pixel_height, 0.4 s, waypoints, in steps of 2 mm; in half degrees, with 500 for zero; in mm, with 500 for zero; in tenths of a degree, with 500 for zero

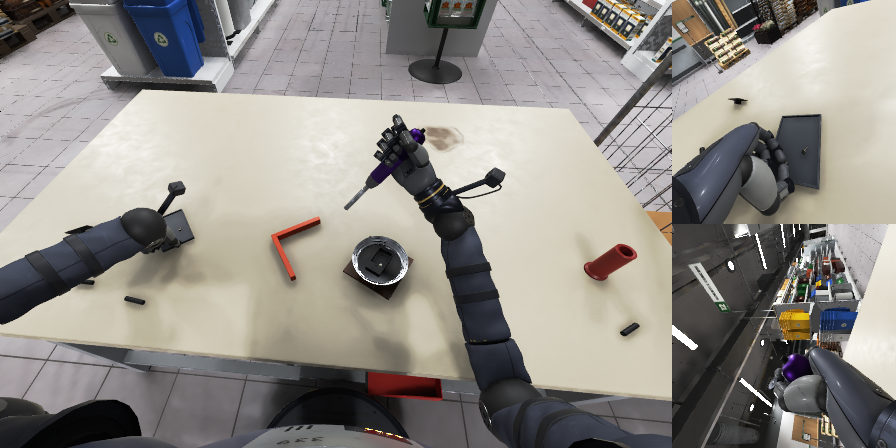R 84 286 426, -72 -70 -3, -10 6 99, 0, tips 35 61 104, 20 35 72, 6 35 71, -9 32 64, -22 31 61. L -416 602 397, 12 97 19, 92 -3 -40, 0, tips 18 -38 104, 19 -56 106, 7 -43 68, -10 -40 61, -21 -39 55. Base. Camera 1359, 0 80 61, 100 0 0

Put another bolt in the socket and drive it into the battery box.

R383126537500500500500t498511494i501509482m500507482r500511489l499511489 L172242377500500500500t500499500i500502500m500499496r500499496l501499498 B500500500
